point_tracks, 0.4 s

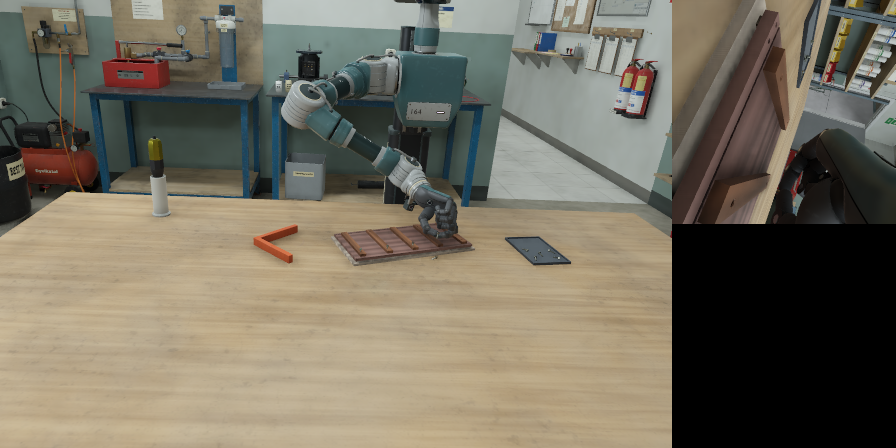R 245 32 1220, -21 76 -62, 98 12 -18, 0, tips 17 40 106, 19 53 108, 7 44 71, -10 40 64, -21 39 57. Base. Camera 527, 4 -92 -38
0: (440.9, 199.8, 1.294)
1: (432.7, 235.6, 1.222)
2: (441.1, 236.7, 1.218)
3: (0.017, 0.040, 0.106)
4: (0.019, 0.053, 0.108)
5: (0.007, 0.044, 0.071)
6: (-0.010, 0.040, 0.064)
7: (-0.021, 0.039, 0.057)
base: (0.000, 0.000, 0.000)

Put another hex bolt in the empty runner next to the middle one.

0: (441.6, 202.7, 1.300)
1: (433.4, 238.5, 1.227)
2: (441.9, 239.5, 1.224)
3: (0.018, 0.041, 0.105)
4: (0.019, 0.051, 0.107)
